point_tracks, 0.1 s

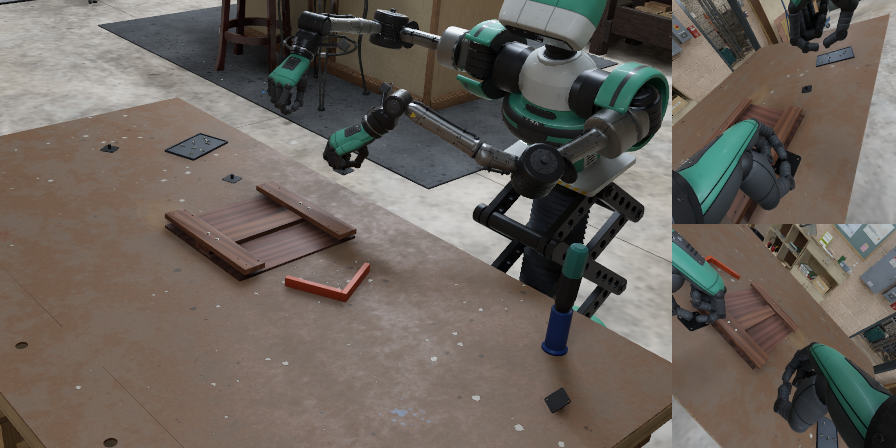R -109 -264 2160, -6 88 47, -56 36 -74, 0, tips 18 36 106, 19 58 108, 6 43 74, -10 40 66, -21 39 59. L 15 -125 2066, -7 76 64, 100 5 5, 0, tips 18 -35 106, 19 -54 108, 6 -44 66, -10 -42 59, -21 -41 54. Base. Camera 1714, 5 -88 -47
0: (291.4, 64.6, 2.104)
1: (292.2, 111.7, 2.168)
2: (287.2, 113.9, 2.153)
3: (0.018, 0.036, 0.106)
4: (0.019, 0.058, 0.108)
5: (0.006, 0.043, 0.074)
6: (-0.010, 0.040, 0.066)
7: (-0.021, 0.039, 0.059)
10: (345.6, 124.9, 1.988)
11: (345.9, 168.7, 2.066)
12: (337.2, 168.3, 2.065)
13: (0.018, -0.035, 0.106)
14: (0.019, -0.054, 0.108)
15: (0.006, -0.044, 0.066)
16: (-0.010, -0.042, 0.059)
17: (-0.021, -0.041, 0.054)
base: (0.000, 0.000, 0.000)

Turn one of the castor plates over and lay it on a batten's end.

0: (291.4, 64.6, 2.104)
1: (292.3, 111.7, 2.168)
2: (287.2, 113.9, 2.153)
3: (0.018, 0.037, 0.106)
4: (0.018, 0.057, 0.107)
5: (0.006, 0.044, 0.074)
10: (345.5, 125.0, 1.988)
11: (345.8, 168.8, 2.066)
12: (337.1, 168.4, 2.065)
13: (0.018, -0.039, 0.104)
14: (0.020, -0.050, 0.106)
17: (-0.021, -0.040, 0.054)
base: (0.007, -0.005, 0.000)
